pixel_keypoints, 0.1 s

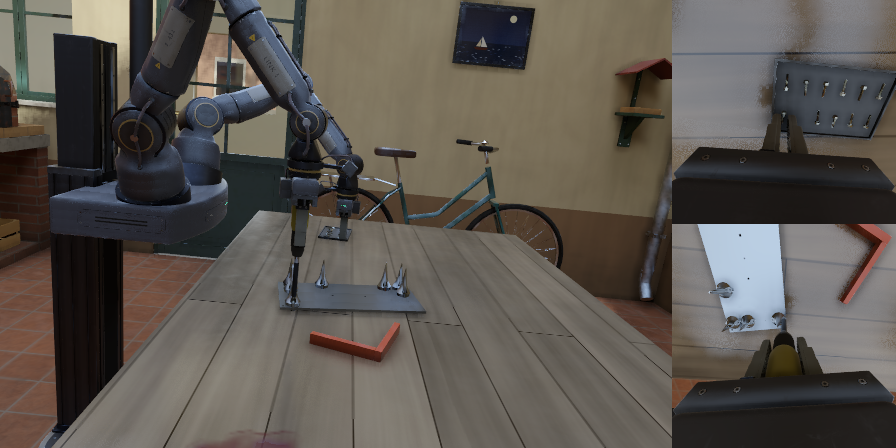R -73 25 986, -10 97 23, 14 24 -96, 35. L 22 35 1593, -9 97 24, 12 -22 97, 8. Base. Camera 415, 9 -97 -23

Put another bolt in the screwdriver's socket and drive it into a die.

R468429500462516484463520517 L509461500506513503505518497
